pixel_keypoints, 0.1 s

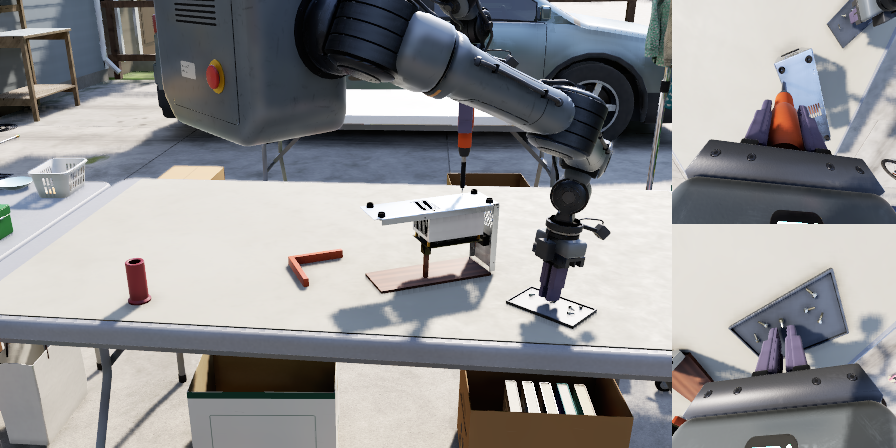R 430 138 1337, -10 95 31, 41 32 -85, 11. L 280 -214 1437, 2 94 35, -22 35 -91, 35. Base. Camera 642, -2 -93 -36

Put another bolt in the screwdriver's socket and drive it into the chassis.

R723517500 L631268500628356504629349497 B500500500
